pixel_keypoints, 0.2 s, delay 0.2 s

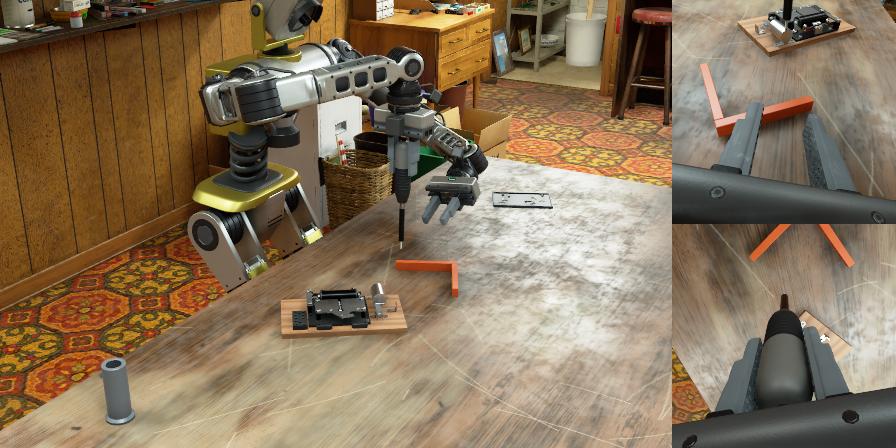R 135 -113 1823, 1 93 38, 82 20 -53, 32. L 220 -13 2014, -48 65 -59, -81 -7 58, 34. Base. Camera 853, -2 -92 -38

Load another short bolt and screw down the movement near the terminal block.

R552348461549435459555440465 L633412522605476538626476533 B500500500
